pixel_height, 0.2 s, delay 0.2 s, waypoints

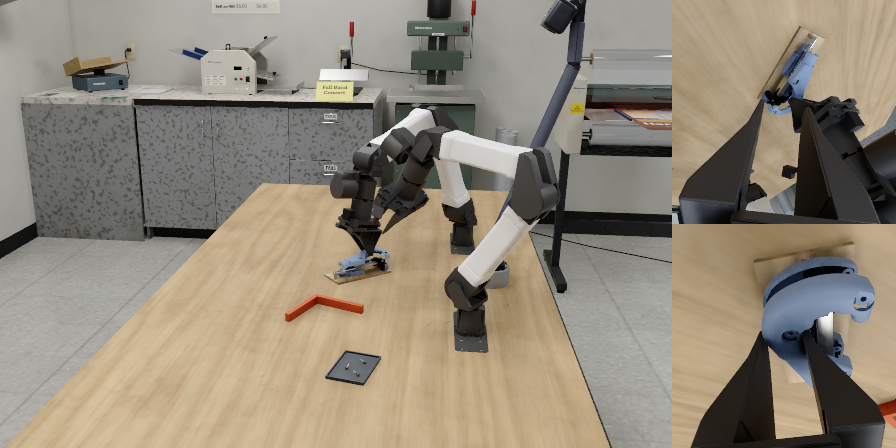R 85 639 1815, -15 99 -7, 55 2 -84, 27. L 102 496 1578, -28 83 49, -69 -52 50, 30. Camera 693, 0 30 95, 100 0 0

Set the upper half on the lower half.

R367251048500501501495 L380224199500500500500
